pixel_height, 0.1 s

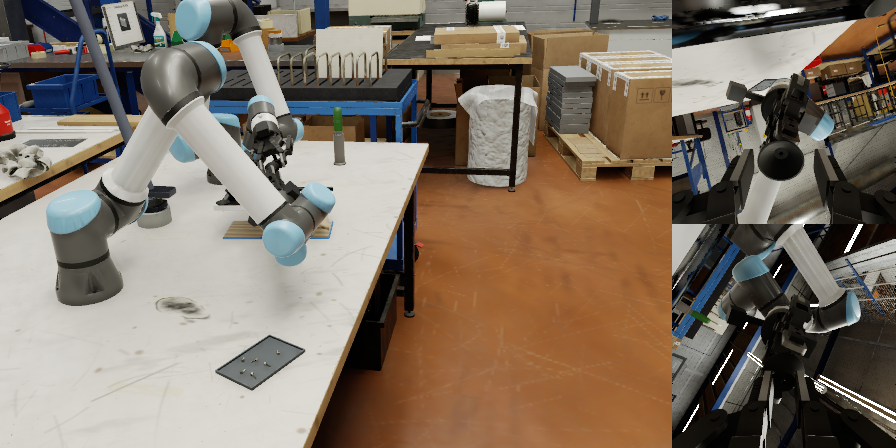R -181 506 1562, -18 -34 92, -58 -72 -38, 17. L -189 488 1616, 18 34 -92, 96 -27 9, 50. Camera 703, -2 38 92, 100 4 0

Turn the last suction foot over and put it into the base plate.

R273175197500500500495 L271163215500500500494
